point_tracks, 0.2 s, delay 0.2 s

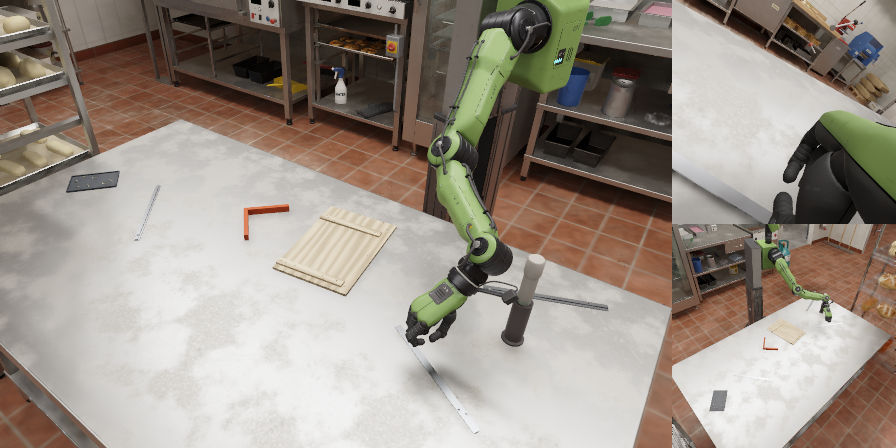R 179 240 1011, -12 81 57, -91 14 -39, 4, tips 17 33 107, 18 60 108, 7 44 74, -10 40 66. Base. Camera 845, 0 -81 -59
0: (438.1, 298.6, 0.943)
1: (428.9, 340.5, 1.016)
2: (419.0, 343.3, 1.007)
3: (0.017, 0.033, 0.107)
4: (0.018, 0.060, 0.108)
5: (0.007, 0.044, 0.074)
6: (-0.010, 0.040, 0.066)
base: (0.000, 0.000, 0.000)

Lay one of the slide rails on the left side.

0: (438.5, 302.1, 0.947)
1: (428.8, 343.5, 1.020)
2: (418.8, 346.2, 1.010)
3: (0.017, 0.033, 0.106)
4: (0.018, 0.061, 0.108)
